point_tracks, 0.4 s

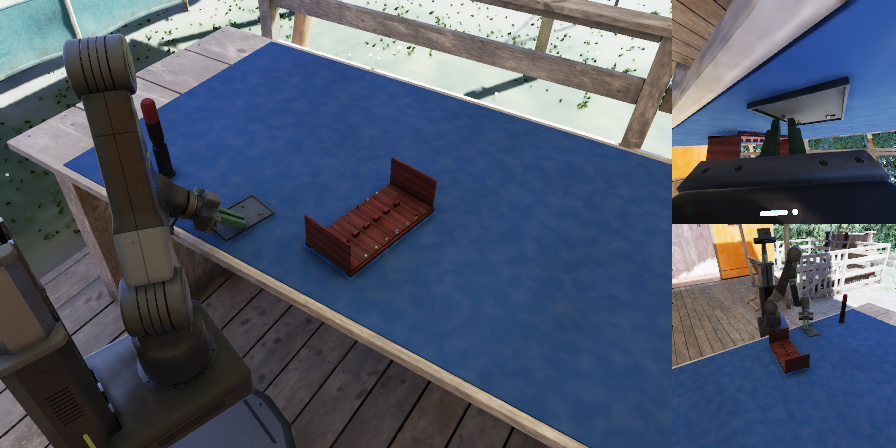R -239 -7 1382, 75 26 61, -34 -64 69, 10. Base. Camera 958, -2 -73 -68
0: (193.9, 206.5, 1.309)
1: (239.2, 224.1, 1.371)
2: (236.5, 216.3, 1.392)
base: (0.000, 0.000, 0.000)

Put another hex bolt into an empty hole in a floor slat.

0: (193.7, 205.6, 1.313)
1: (238.9, 223.2, 1.376)
2: (236.2, 215.5, 1.396)
